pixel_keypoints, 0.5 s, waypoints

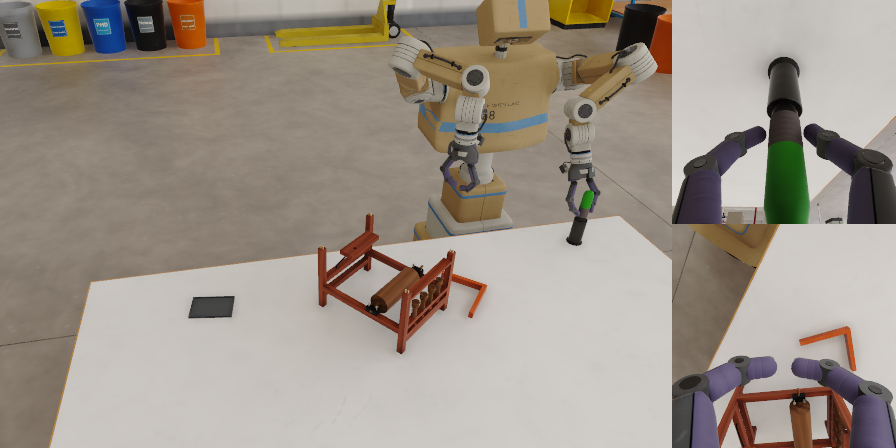R 341 -98 1498, 0 82 57, 66 43 -62, 11, tips 0 -14 129, 0 14 130. L 760 -43 1644, 14 97 20, 93 -20 31, 34, tips 0 27 146, 0 -24 146. Base. Camera 1006, 1 -83 -56

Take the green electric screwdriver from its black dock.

R625389500616444498623448502t500501500i500500500 L742421500748477498740479502t500487496i500517495 B500500500
